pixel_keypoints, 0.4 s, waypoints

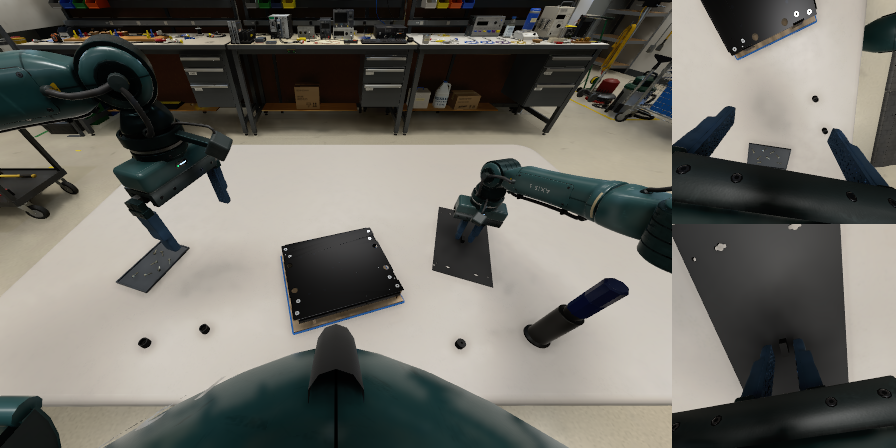R 370 34 683, 0 71 70, -94 -25 25, 24. L -229 -11 398, 0 71 71, -34 66 -67, 110. Base. Head 0 45. Camera 1290, 0 -71 -71

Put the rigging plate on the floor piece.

R643471508634521508618515507 B500500500 E501500
